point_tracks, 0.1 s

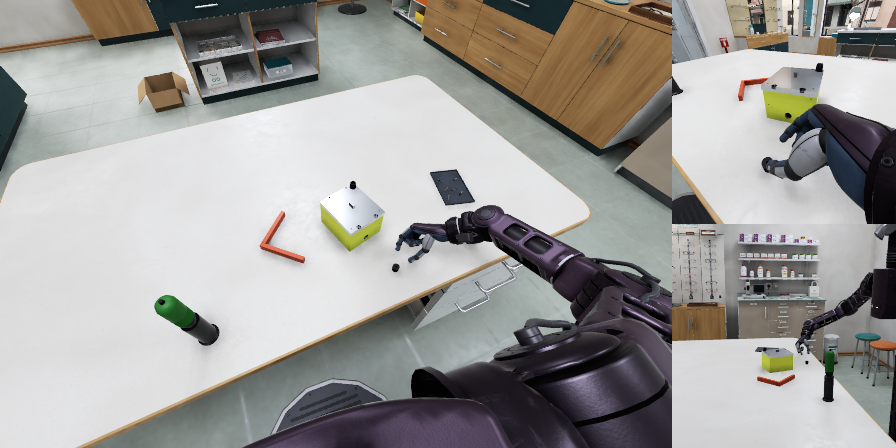R 176 73 694, -52 77 36, -62 -63 46, 18, tips 12 19 105, 13 61 106, 5 37 62, -8 34 56, -18 33 50. Base. Head -18 54. Camera 1426, 0 -59 -81
0: (435.5, 214.7, 0.651)
1: (410.1, 257.0, 0.685)
2: (399.1, 246.8, 0.703)
3: (0.012, 0.019, 0.105)
4: (0.013, 0.061, 0.106)
5: (0.005, 0.037, 0.062)
6: (-0.008, 0.034, 0.056)
7: (-0.018, 0.033, 0.050)
base: (0.000, 0.000, 0.000)
head: (-0.316, 0.941)

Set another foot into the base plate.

0: (435.4, 216.2, 0.656)
1: (410.2, 258.1, 0.691)
2: (399.3, 247.9, 0.708)
3: (0.013, 0.019, 0.105)
4: (0.013, 0.060, 0.106)
5: (0.005, 0.037, 0.061)
6: (-0.008, 0.033, 0.055)
